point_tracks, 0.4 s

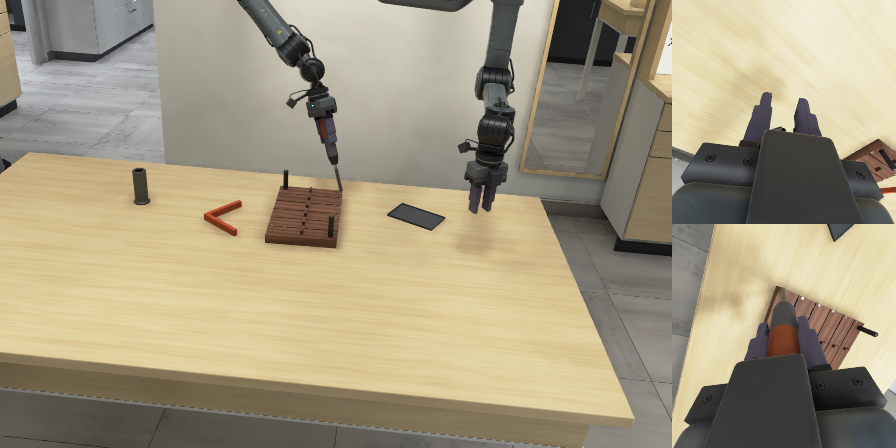R -22 -259 1951, 23 95 23, 49 9 -87, 34. L 371 -45 1654, -6 88 48, -92 14 -37, 30. Base. Camera 893, 6 -88 -48
0: (318.2, 98.7, 1.924)
1: (323.4, 138.1, 1.974)
2: (332.0, 137.6, 1.928)
10: (487.1, 162.5, 1.596)
11: (470.9, 206.7, 1.645)
12: (487.1, 204.2, 1.663)
base: (0.000, 0.000, 0.000)

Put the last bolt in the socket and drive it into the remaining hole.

0: (318.5, 91.4, 1.913)
1: (326.5, 131.0, 1.949)
2: (329.7, 130.7, 1.932)
10: (487.1, 162.6, 1.596)
11: (470.9, 206.8, 1.644)
12: (487.2, 204.3, 1.662)
